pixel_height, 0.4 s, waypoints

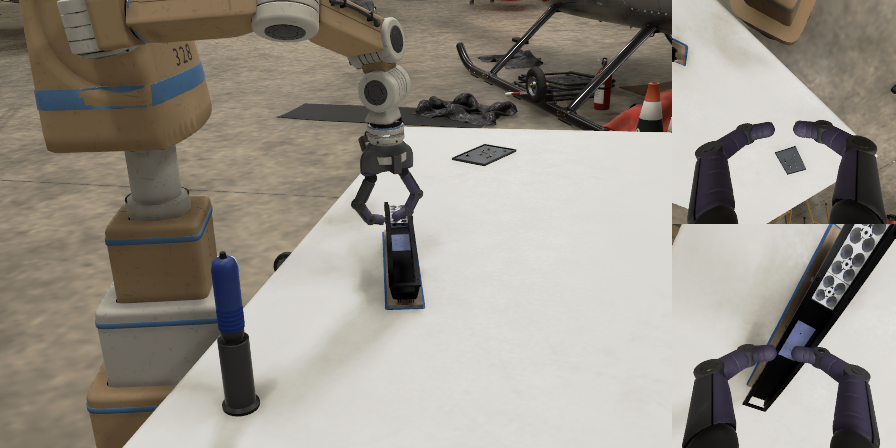R 63 476 1192, 0 100 4, 92 -2 39, 15, tips 0 -16 130, 0 15 130. L 42 296 1647, 0 100 0, -45 0 89, 19, tips 0 18 129, 0 -17 131. Base. Camera 558, -2 37 93, 100 6 0

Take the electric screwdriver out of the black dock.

R389218090499421498501t500501500i500500500 L362070262500500500500t500500500i500500500 B500501500
